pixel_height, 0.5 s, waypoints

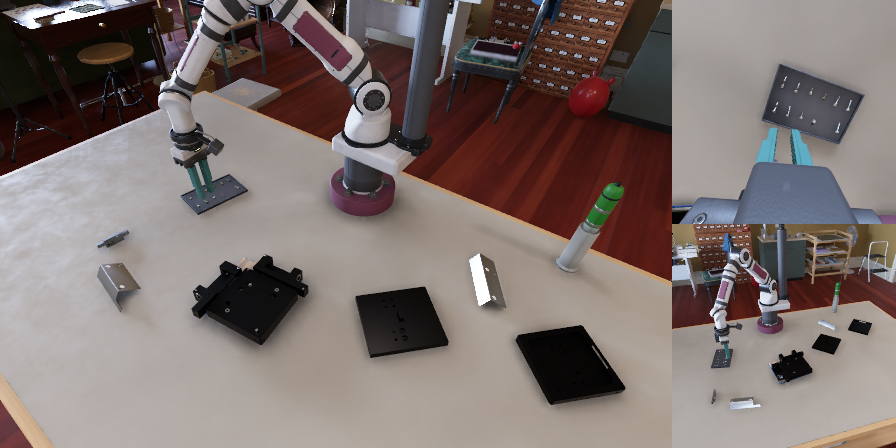R -317 596 753, 2 100 2, 56 -3 83, 18. Camera 652, 1 68 73, 100 -1 0

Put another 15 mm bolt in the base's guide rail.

R206195034497513503500
